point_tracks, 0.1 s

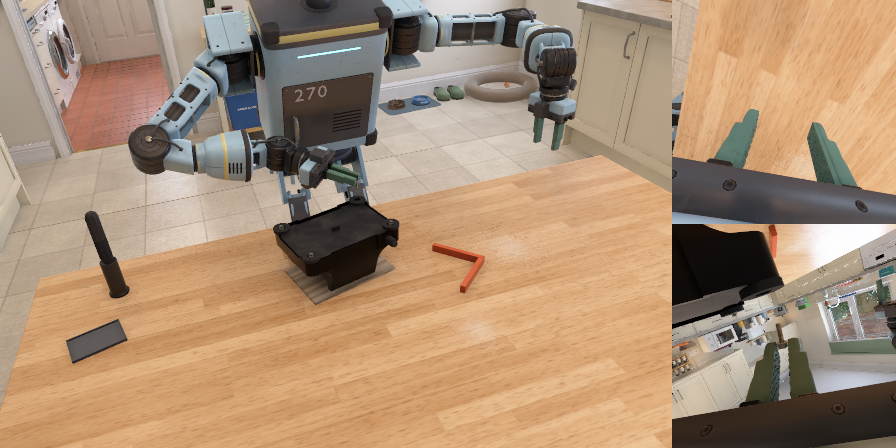R 41 -112 1298, 91 33 -25, 41 -61 68, 11. L 557 -218 1395, 8 84 53, 46 44 -77, 51. Base. Camera 1550, -7 -84 -53
0: (308.0, 162.9, 1.328)
1: (349.3, 181.0, 1.288)
2: (354.1, 174.1, 1.308)
10: (551.7, 96.5, 1.331)
11: (555.9, 144.9, 1.368)
12: (535.3, 136.2, 1.423)
base: (0.000, 0.000, 0.000)

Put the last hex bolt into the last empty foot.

0: (308.6, 170.7, 1.339)
1: (350.8, 185.8, 1.299)
2: (353.8, 182.0, 1.314)
10: (551.5, 96.4, 1.332)
11: (555.9, 144.9, 1.368)
12: (535.3, 136.3, 1.423)
